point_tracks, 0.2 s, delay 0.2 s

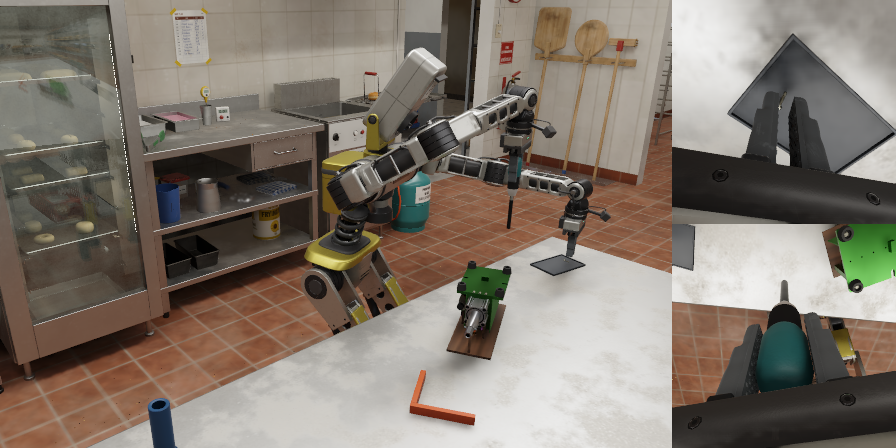R 488 -132 1607, 1 94 35, -51 30 -80, 34. L 754 89 1891, 1 93 36, -54 30 -79, 11. Base. Camera 798, -1 -94 -35
0: (518.1, 131.2, 1.565)
1: (516.3, 172.4, 1.629)
2: (511.0, 177.1, 1.585)
10: (574.7, 215.7, 1.848)
11: (568.4, 252.4, 1.879)
12: (570.6, 249.2, 1.903)
base: (0.000, 0.000, 0.000)

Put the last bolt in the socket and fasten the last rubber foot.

0: (518.1, 130.9, 1.565)
1: (515.9, 172.5, 1.625)
2: (511.5, 176.4, 1.589)
10: (573.7, 223.1, 1.856)
11: (567.4, 259.4, 1.887)
12: (569.8, 256.2, 1.910)
